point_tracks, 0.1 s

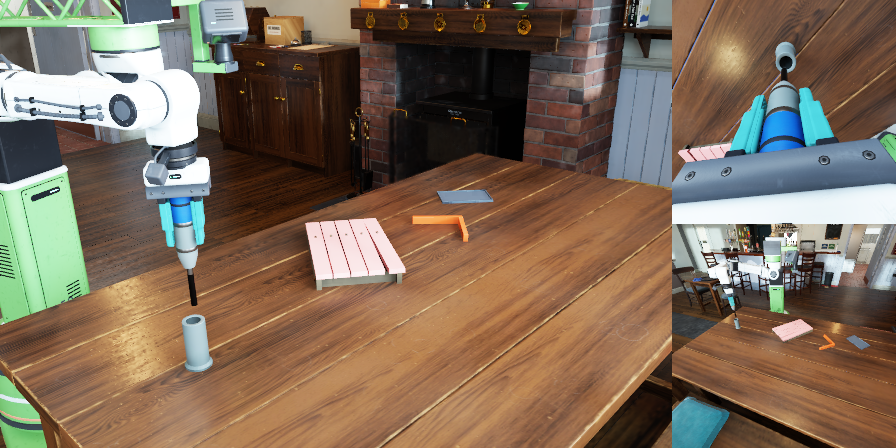R -243 19 1029, 3 93 37, -99 7 -10, 35. Base. Camera 625, -3 -93 -36
0: (175.2, 163.2, 0.985)
1: (201.6, 233.5, 1.032)
2: (167.1, 236.0, 1.026)
base: (0.000, 0.000, 0.000)

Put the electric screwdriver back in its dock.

0: (171.6, 164.3, 0.980)
1: (187.3, 235.8, 1.025)
2: (174.6, 236.7, 1.023)
